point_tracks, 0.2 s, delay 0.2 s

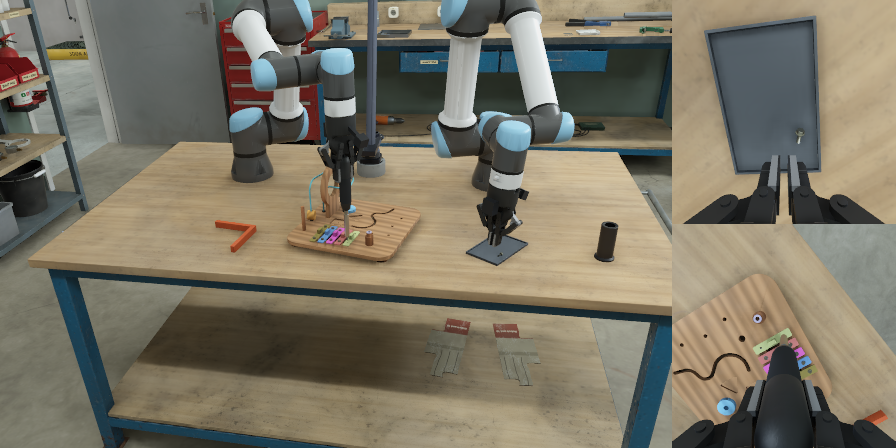R 18 -134 1498, 6 90 43, -81 29 -50, 30. L 405 32 1506, -3 87 49, 62 40 -68, 6. Camera 796, -5 -89 -46
0: (339.8, 124.0, 1.445)
1: (350.1, 167.6, 1.510)
2: (334.2, 172.6, 1.485)
10: (501.7, 193.3, 1.446)
11: (498.1, 237.6, 1.497)
12: (489.9, 233.3, 1.515)

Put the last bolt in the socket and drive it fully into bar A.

0: (339.7, 123.6, 1.445)
1: (348.7, 167.7, 1.507)
2: (335.7, 171.7, 1.487)
10: (500.1, 199.1, 1.451)
11: (500.5, 243.8, 1.496)
12: (492.6, 239.4, 1.517)
